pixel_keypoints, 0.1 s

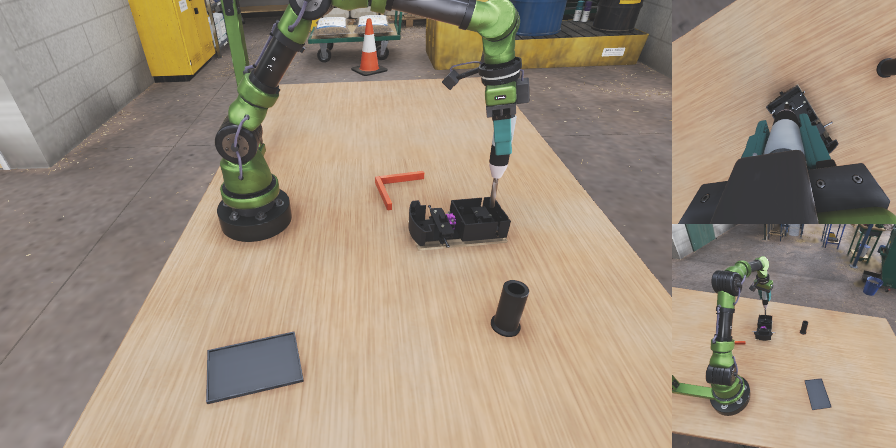R 323 -157 797, 26 81 53, -31 59 -74, 40. Camera 579, -5 -80 -60

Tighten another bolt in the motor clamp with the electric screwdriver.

R662287502665371497665388506
